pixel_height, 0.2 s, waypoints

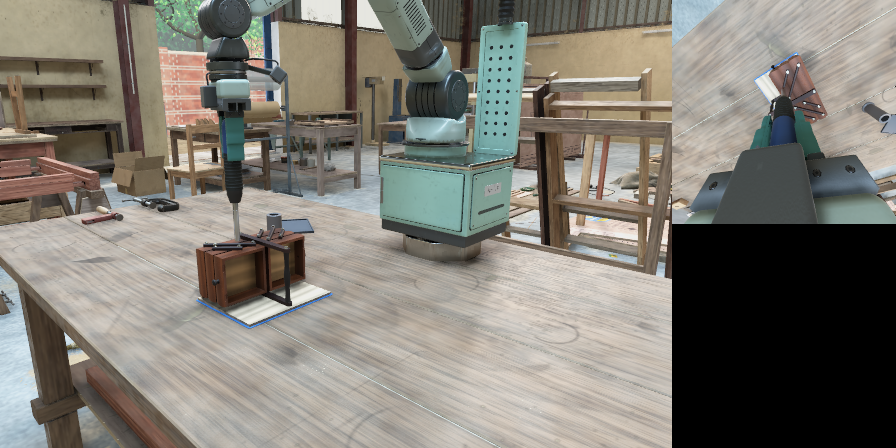R -183 100 871, 0 100 -1, -43 1 90, 31. Camera 389, 0 26 97, 100 1 0

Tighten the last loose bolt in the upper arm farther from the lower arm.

R223149294500500500469
